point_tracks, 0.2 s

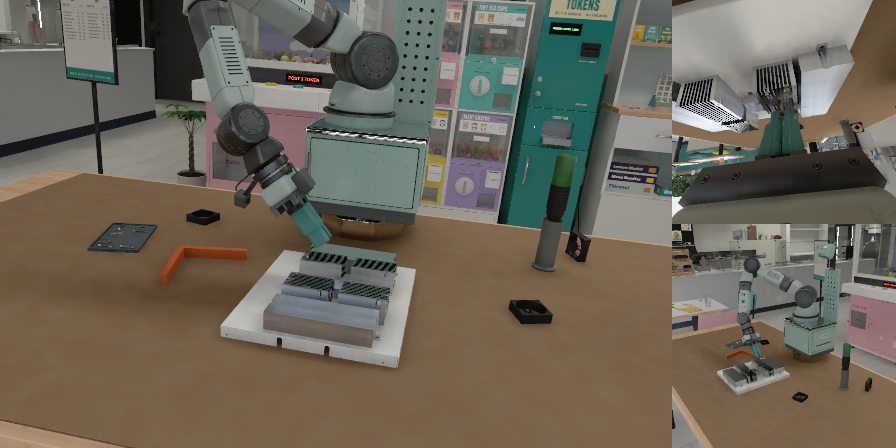R -27 22 941, 58 80 14, 21 -31 93, 6. Camera 428, 7 -94 -33
0: (278.3, 179.4, 0.925)
1: (317.7, 238.5, 0.929)
2: (321.3, 233.4, 0.953)

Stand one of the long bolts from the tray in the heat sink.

0: (278.5, 181.1, 0.926)
1: (317.7, 239.9, 0.933)
2: (320.8, 235.3, 0.955)
